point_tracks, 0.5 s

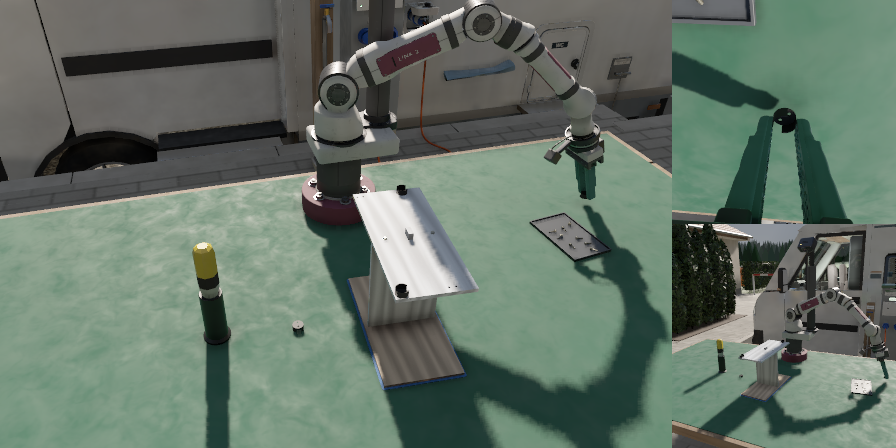R 581 -77 1333, 33 71 63, -31 -55 78, 19. Camera 745, 0 -81 -58
0: (582.7, 149.0, 1.258)
1: (591.2, 194.0, 1.318)
2: (580.3, 185.6, 1.349)

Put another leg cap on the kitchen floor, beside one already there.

0: (568.9, 138.8, 1.187)
1: (578.3, 189.1, 1.239)
2: (572.9, 185.4, 1.256)
